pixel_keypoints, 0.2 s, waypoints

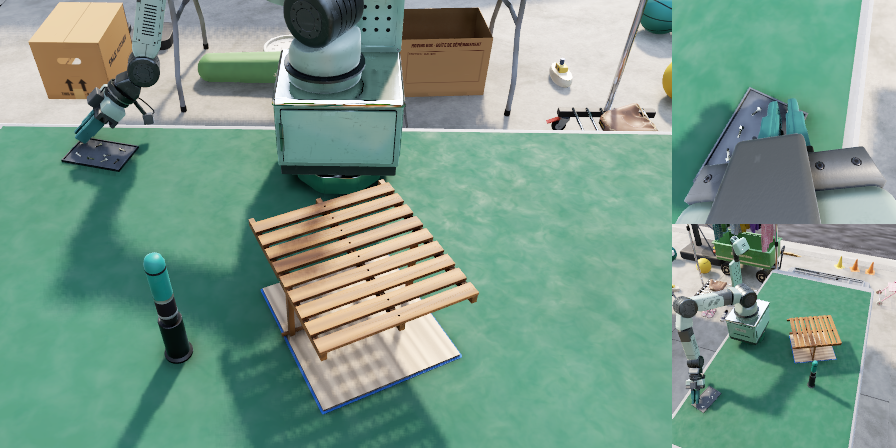R -598 -212 1516, -72 65 25, -34 -64 69, 11. Camera 910, 0 -73 -68

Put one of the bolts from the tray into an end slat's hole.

R281315504249373503248363503
